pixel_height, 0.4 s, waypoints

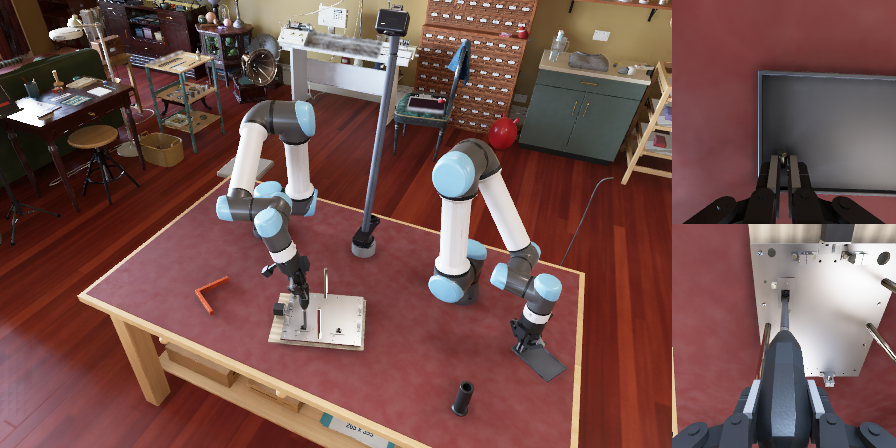R -85 1034 1004, 34 94 -4, 9 0 100, 32. L 642 1224 945, 0 100 0, 55 0 -84, 6. Camera 1252, 1 61 79, 100 -2 0

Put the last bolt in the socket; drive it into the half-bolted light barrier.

R302288218500500500490 L522344031500500500497
